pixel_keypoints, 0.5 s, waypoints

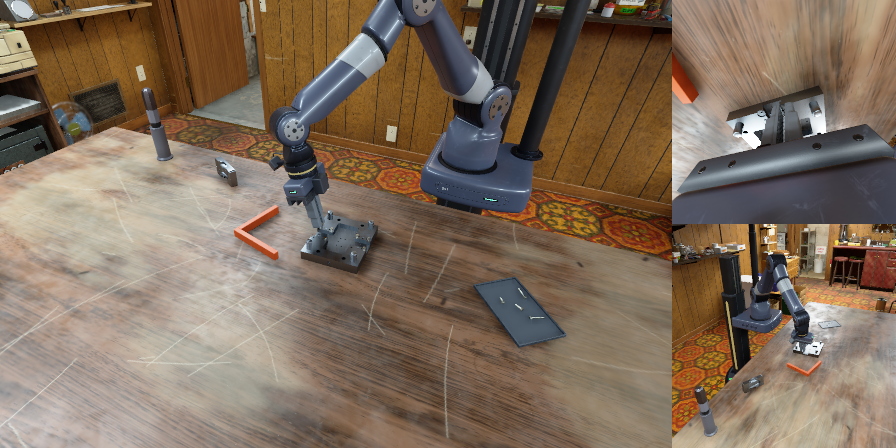R -41 -8 875, 23 83 51, 38 -56 74, 6. Base. Camera 1318, 2 -80 -60

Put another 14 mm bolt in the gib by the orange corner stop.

R452429527477498508480492502 B500500500
